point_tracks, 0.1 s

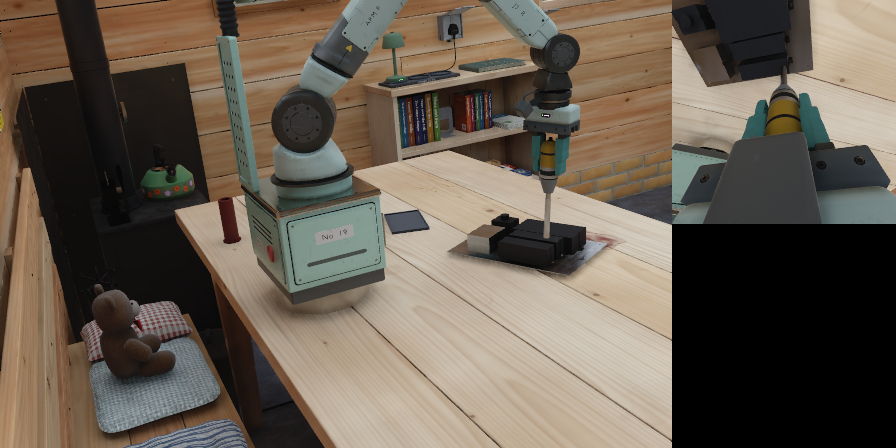R 425 -115 1410, 7 93 36, 74 19 -64, 35. Camera 622, -11 -94 -33
0: (551.1, 105.4, 1.367)
1: (535.6, 163.2, 1.427)
2: (561.7, 167.1, 1.392)

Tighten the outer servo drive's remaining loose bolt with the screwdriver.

0: (560.5, 107.2, 1.356)
1: (552.3, 166.5, 1.406)
2: (561.8, 168.0, 1.393)
